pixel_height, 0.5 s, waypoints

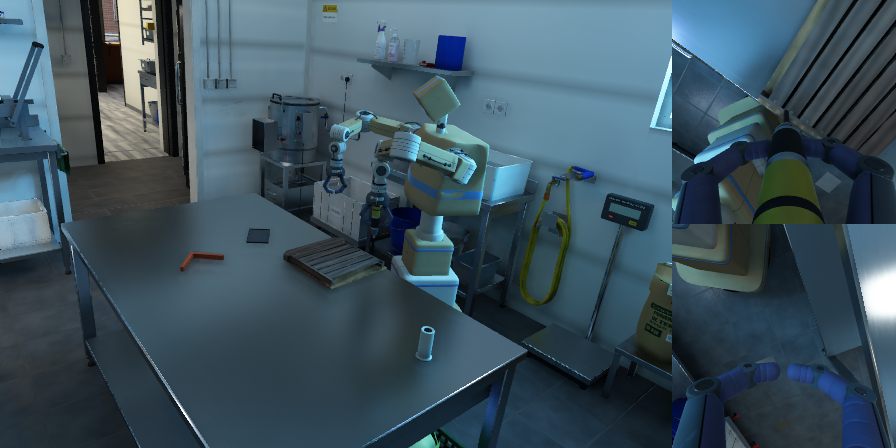R 44 773 2345, -1 100 0, -97 -1 -23, 6, tips 0 -12 130, 0 11 130. L 208 726 1827, 2 100 -2, -97 2 22, 23, tips 0 21 130, 0 -18 130. Base. Camera 894, 3 37 93, 100 -7 0

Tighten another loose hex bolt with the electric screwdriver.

R333193122499500501501t500500500i500500500 L373224173500495500485t500481490i500529477 B500500500
